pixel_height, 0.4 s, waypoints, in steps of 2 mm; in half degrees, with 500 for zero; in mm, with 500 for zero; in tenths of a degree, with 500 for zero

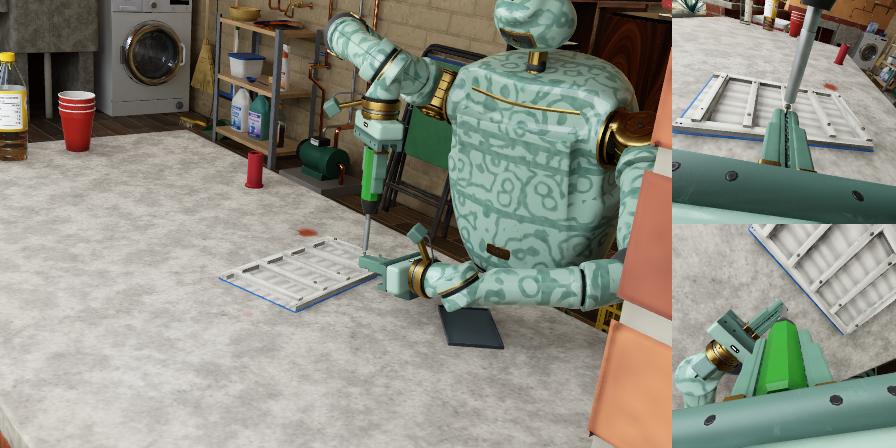R 103 429 1424, 0 100 0, -34 0 94, 31. L 109 577 1417, -70 14 70, 71 1 71, 2. Base. Camera 1415, 3 34 94, 100 -9 0

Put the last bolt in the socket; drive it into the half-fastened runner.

R372184491500500500490 L367261419500500500498 B500500500
